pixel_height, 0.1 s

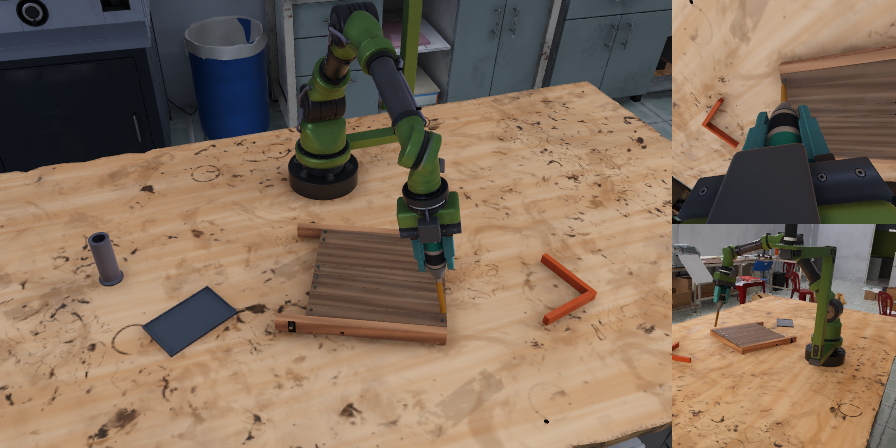R 166 682 733, 21 98 -1, -97 21 10, 35. Camera 857, 0 64 77, 100 0 0

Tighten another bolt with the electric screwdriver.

R442250178501500511465
